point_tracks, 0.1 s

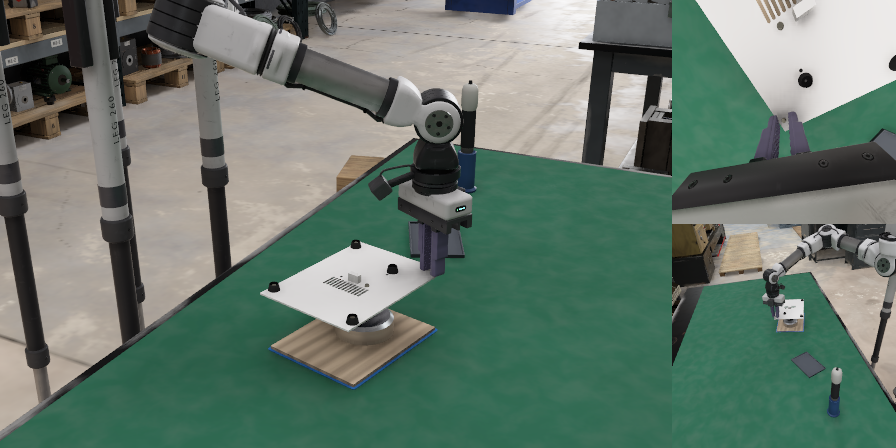R 141 59 1250, 2 92 40, -55 -32 77, 14. Base. Camera 670, -1 -92 -40
0: (433.7, 186.5, 1.202)
1: (438.8, 267.5, 1.236)
2: (424.0, 259.1, 1.263)
base: (0.000, 0.000, 0.000)

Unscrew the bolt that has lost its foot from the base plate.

0: (433.2, 186.7, 1.201)
1: (435.2, 265.9, 1.241)
2: (426.6, 260.9, 1.257)
